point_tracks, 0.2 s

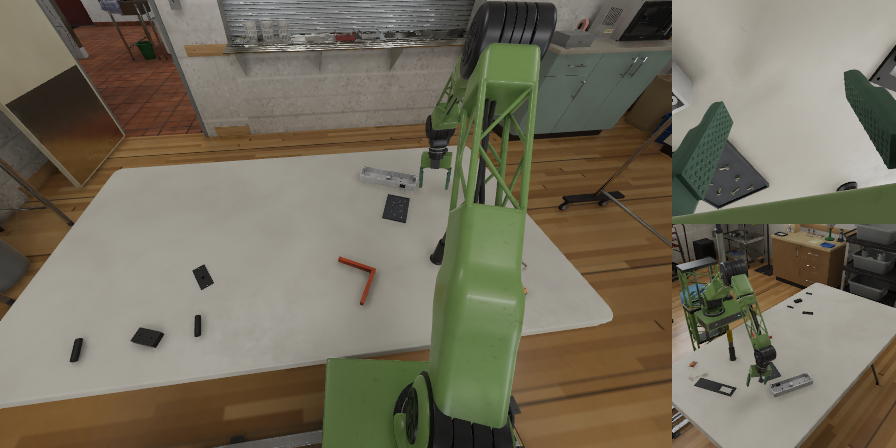R 413 -162 1071, 12 83 55, 91 14 -40, 92. Base. Head 2 48. Camera 747, 0 -67 -74
0: (435.5, 157.2, 1.005)
1: (418.9, 183.7, 1.093)
2: (446.9, 185.8, 1.048)
base: (0.000, 0.000, 0.000)
head: (0.034, 0.836)

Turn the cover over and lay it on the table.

0: (437.8, 158.7, 1.012)
1: (424.5, 188.7, 1.078)
2: (453.2, 185.9, 1.043)
